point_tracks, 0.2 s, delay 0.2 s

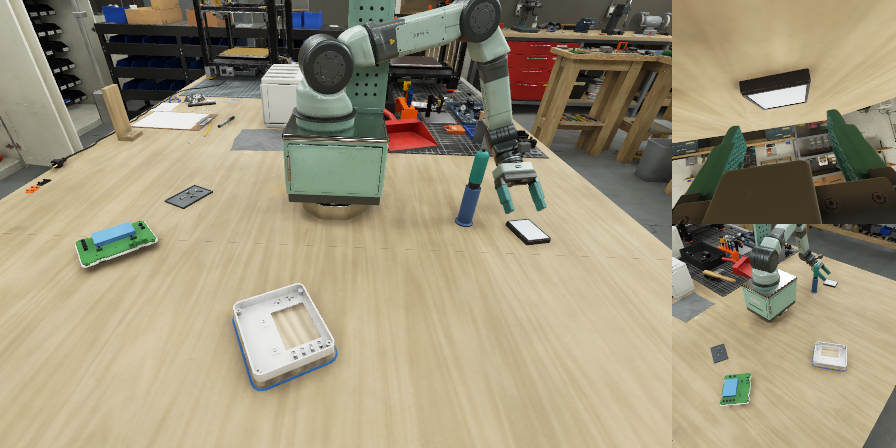R 503 -46 924, 14 93 -33, 98 -9 16, 83. Camera 534, 2 -82 -57
0: (510.3, 166.1, 0.963)
1: (506.4, 207.3, 0.915)
2: (541.1, 204.3, 0.932)

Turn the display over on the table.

0: (507.7, 171.3, 0.976)
1: (505.0, 212.4, 0.927)
2: (538.6, 208.8, 0.946)
